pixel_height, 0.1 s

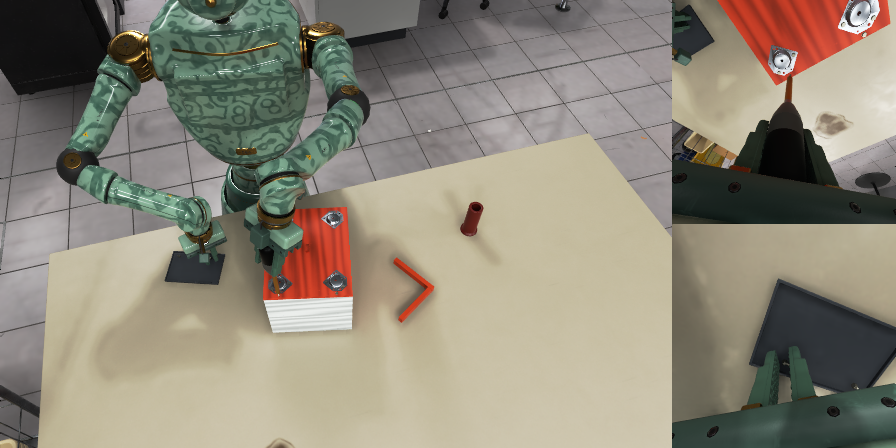R -366 1203 740, 0 100 0, -87 0 -50, 13. L -149 876 526, -20 95 -22, 74 0 -67, 36. Base. Camera 1219, -1 82 58, 100 2 0

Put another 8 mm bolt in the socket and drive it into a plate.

R210257016 L267262343500500500490 B500500500
